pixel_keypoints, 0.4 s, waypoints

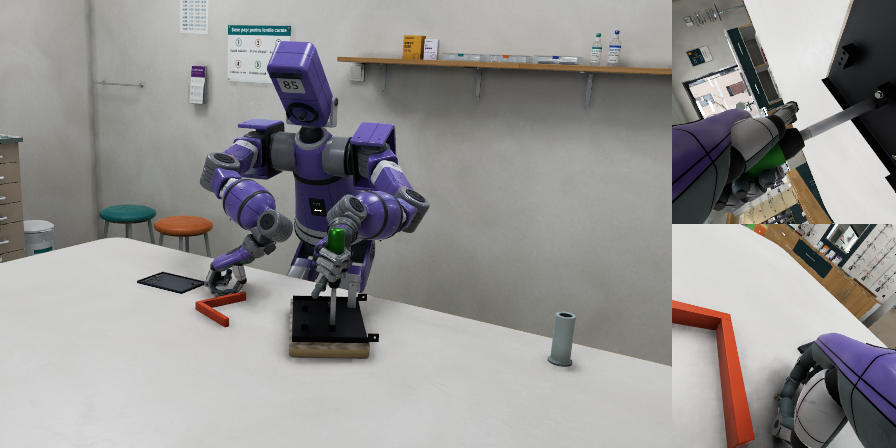R -281 182 1660, -15 96 22, -99 -14 -6, 0, tips 18 41 105, 20 54 107, 7 44 67, -10 42 59. L 25 113 1313, 48 53 -70, 87 -17 47, 0, tips 65 -95 79, 21 -31 72, 5 -28 60, -11 -25 54. Base. Camera 1324, 4 -97 -23

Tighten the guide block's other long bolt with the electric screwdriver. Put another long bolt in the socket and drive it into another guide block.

R392540500391609500383608500t501501501i500497499m500500500r500500499 L484539501516587501507591501t499500501i501499494m500496499r499496496
